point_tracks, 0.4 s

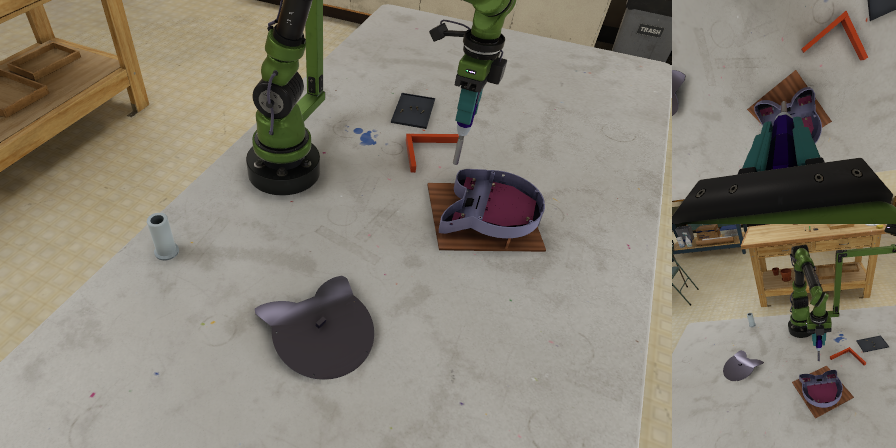R 250 -214 1029, -3 71 70, 47 -61 64, 28. Camera 811, 1 -71 -70
0: (479.8, 52.3, 0.944)
1: (462.2, 117.0, 1.014)
2: (470.0, 105.0, 1.044)

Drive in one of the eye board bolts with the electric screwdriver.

0: (504.9, 61.8, 0.982)
1: (489.4, 120.2, 1.060)
2: (490.5, 114.8, 1.074)
